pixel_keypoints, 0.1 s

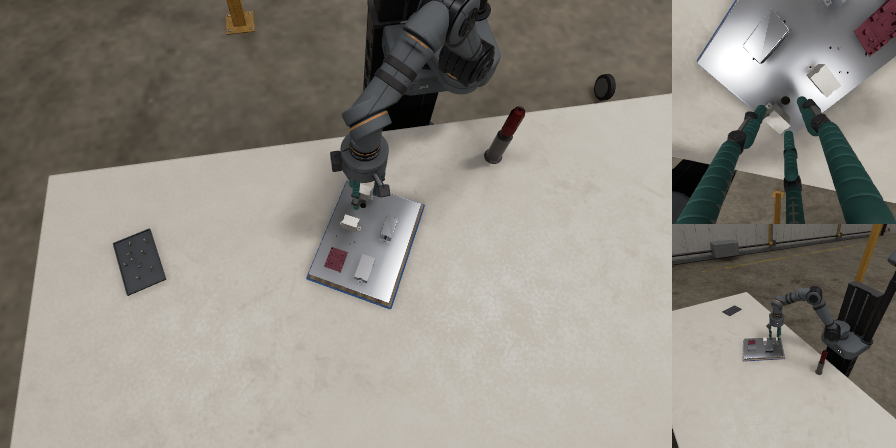R 64 -77 1061, 2 40 92, -37 85 -36, 57. Base. Camera 1002, -2 -40 -92

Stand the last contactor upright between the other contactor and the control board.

R526417506528440502520467509
